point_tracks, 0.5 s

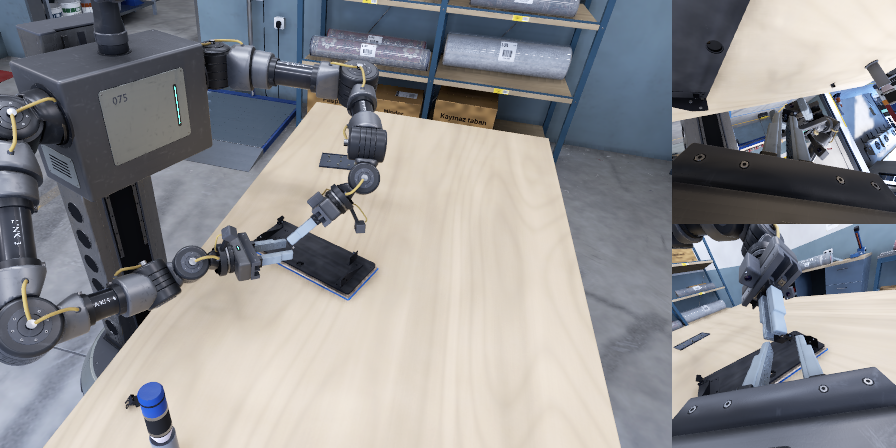R -118 58 1091, 90 -13 43, 42 55 -72, 33. L -97 32 1097, -76 64 3, 4 10 -99, 8. Base. Camera 1575, 6 -81 -59
0: (230.8, 257.1, 1.040)
1: (279.1, 241.6, 1.110)
2: (287.2, 255.5, 1.072)
10: (332.8, 203.2, 1.093)
11: (292.3, 238.0, 1.083)
12: (292.9, 236.4, 1.111)
base: (0.000, 0.000, 0.000)

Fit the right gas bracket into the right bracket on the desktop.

0: (207.1, 258.5, 1.008)
1: (257.9, 246.6, 1.084)
2: (265.4, 261.0, 1.046)
10: (339.8, 198.3, 1.089)
11: (300.8, 234.6, 1.088)
12: (301.5, 233.4, 1.108)
